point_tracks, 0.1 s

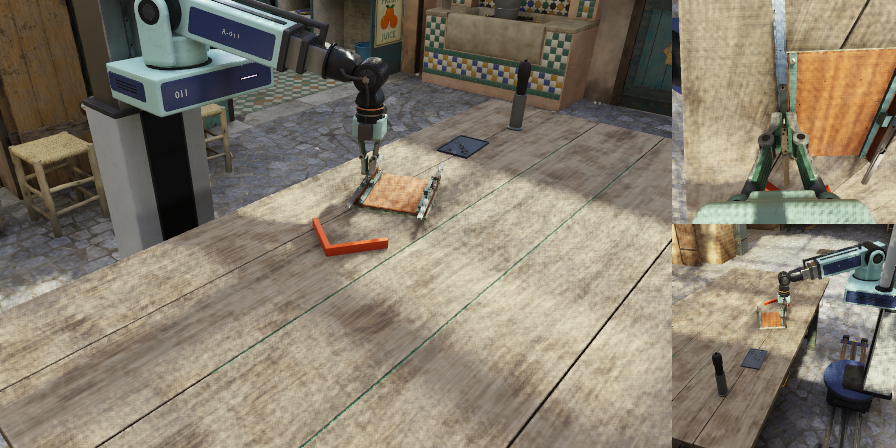R 80 -136 1352, 0 87 50, 95 16 -28, 5. Base. Camera 610, 0 -87 -50
0: (368.9, 120.4, 1.293)
1: (362.6, 166.8, 1.356)
2: (372.4, 168.1, 1.349)
base: (0.000, 0.000, 0.000)

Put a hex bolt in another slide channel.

0: (368.8, 122.1, 1.295)
1: (363.1, 168.3, 1.357)
2: (371.8, 169.5, 1.351)
